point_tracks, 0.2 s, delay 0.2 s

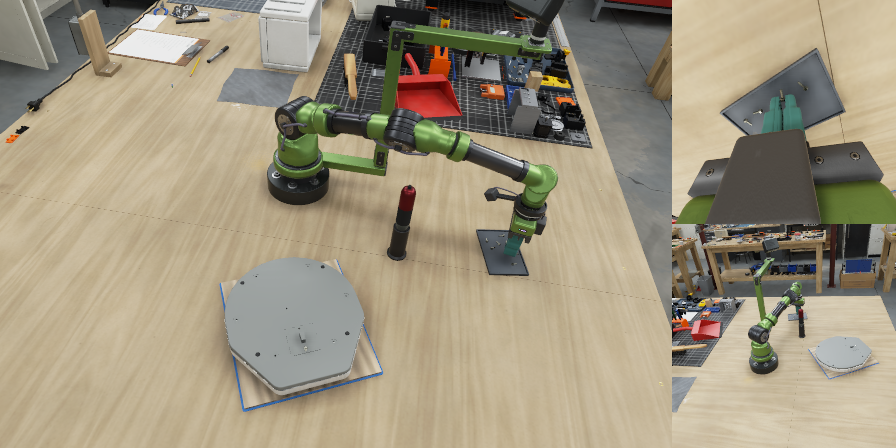R 426 60 1202, -5 71 70, -37 64 -67, 6. Camera 896, 5 -71 -70
0: (526.0, 211.8, 1.118)
1: (510.9, 244.1, 1.211)
2: (509.5, 251.3, 1.194)

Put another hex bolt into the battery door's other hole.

0: (525.3, 216.4, 1.059)
1: (507.1, 248.9, 1.153)
2: (502.7, 253.3, 1.142)
